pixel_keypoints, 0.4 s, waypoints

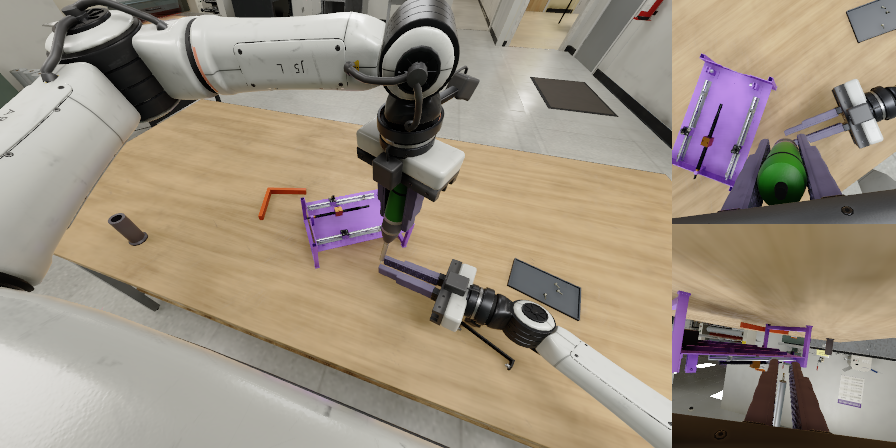R 115 95 526, -82 -30 49, -55 63 -54, 16. L 110 -14 419, 15 52 84, 68 56 -47, 36. Base. Head 18 50. Camera 543, 0 -65 -76

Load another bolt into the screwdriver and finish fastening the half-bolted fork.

R672591418609564478603581475 L528331467533427506523421459 B500500500
